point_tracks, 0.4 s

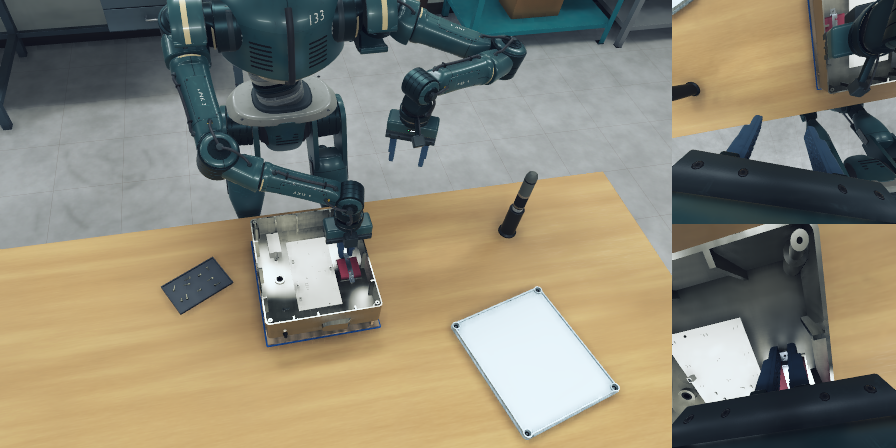R 23 69 1432, -4 61 79, 98 -13 16, 11. L 166 -156 1345, -4 62 79, -97 -20 11, 59. Base. Camera 1978, 4 -62 -79
0: (347.0, 221.1, 1.337)
1: (338.1, 251.3, 1.429)
2: (350.3, 249.5, 1.434)
10: (413.0, 118.0, 1.251)
11: (389.0, 153.7, 1.349)
12: (422.2, 160.0, 1.341)
base: (0.000, 0.000, 0.000)

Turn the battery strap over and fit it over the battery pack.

0: (347.1, 221.8, 1.339)
1: (340.4, 251.7, 1.433)
2: (348.2, 250.6, 1.436)
10: (413.0, 118.0, 1.251)
11: (388.9, 153.6, 1.349)
12: (422.1, 159.9, 1.341)
